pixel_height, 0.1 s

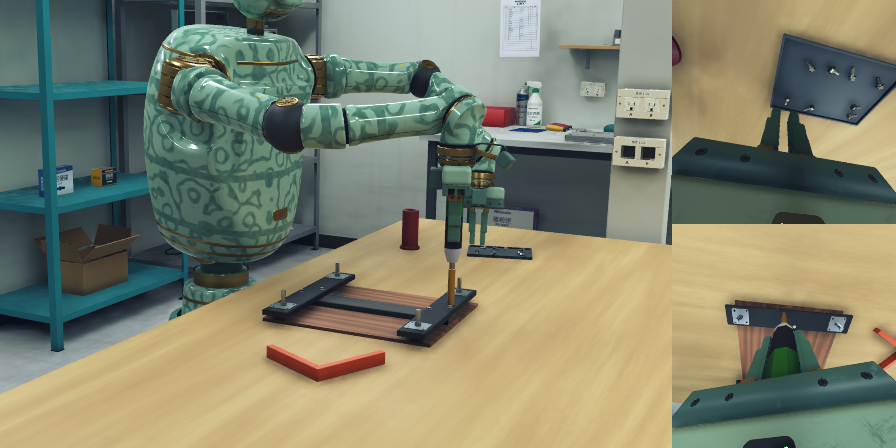R 211 339 1620, 0 100 0, -11 0 -99, 30. L 333 463 2139, -4 97 -24, 98 0 -18, 12. Base. Camera 502, 0 20 98, 100 -2 0

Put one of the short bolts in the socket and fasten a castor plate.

R453231164500500500471 L476241033499502499500
